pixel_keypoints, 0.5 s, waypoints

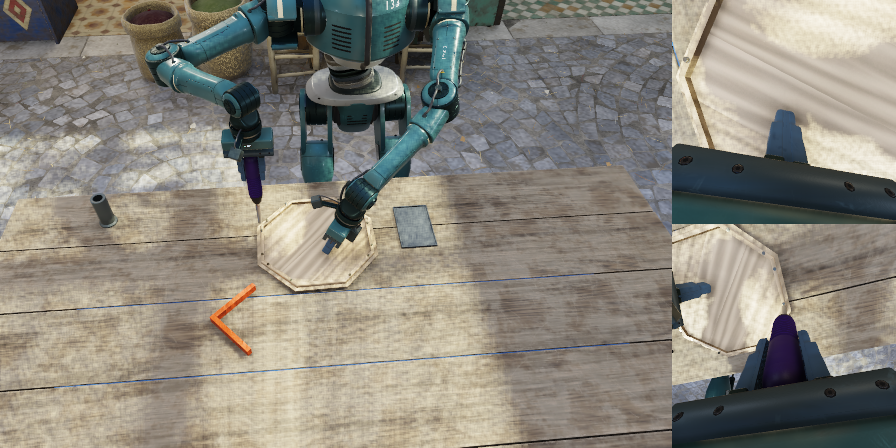R -196 -117 1231, -1 67 74, -100 6 -6, 33. L -21 63 1338, -38 63 68, 39 -56 73, 0. Base. Camera 1064, 0 -67 -75

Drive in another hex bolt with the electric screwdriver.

R412376511422434509413435511 L509493502492533502489540502
